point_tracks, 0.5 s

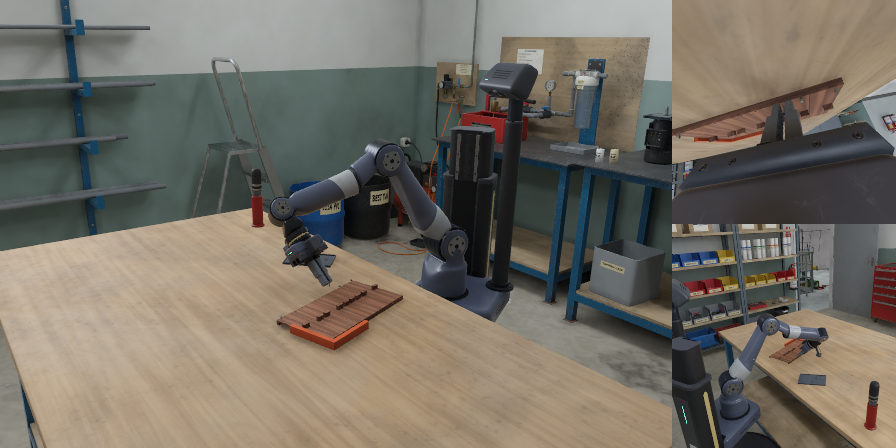R -28 151 1604, 54 82 -16, 61 -26 75, 6. Base. Camera 660, 0 -95 -30
0: (300.6, 242.2, 1.623)
1: (321.5, 281.0, 1.594)
2: (327.6, 277.7, 1.613)
base: (0.000, 0.000, 0.000)

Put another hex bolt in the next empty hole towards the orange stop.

0: (304.7, 244.7, 1.618)
1: (325.5, 283.7, 1.589)
2: (331.5, 280.6, 1.609)
